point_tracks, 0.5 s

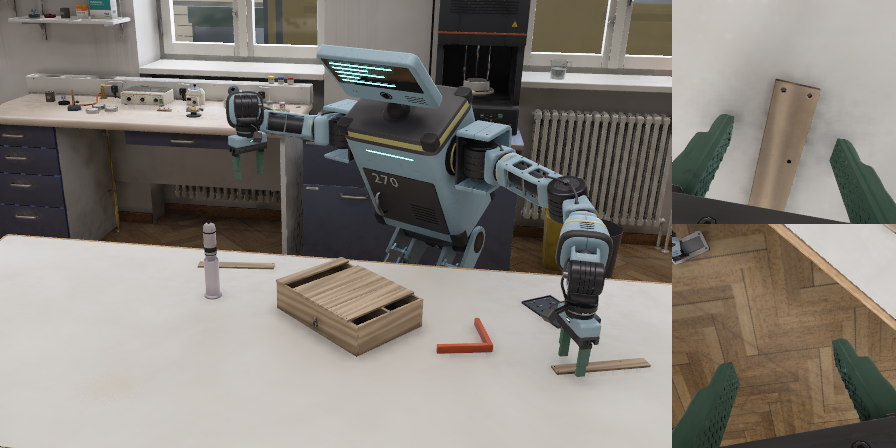R -269 -158 2179, -1 93 37, -75 24 -61, 70. L 529 307 1581, -2 93 37, -15 -37 92, 72. Base. Camera 1643, 1 -93 -37
0: (246.4, 133.9, 2.135)
1: (259.8, 169.1, 2.207)
2: (235.7, 174.7, 2.152)
10: (578.5, 312.6, 1.537)
11: (561.7, 348.8, 1.624)
12: (580.5, 371.3, 1.539)
base: (0.000, 0.000, 0.000)

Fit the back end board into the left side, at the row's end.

10: (578.3, 313.7, 1.538)
11: (561.5, 349.8, 1.625)
12: (580.2, 372.4, 1.541)
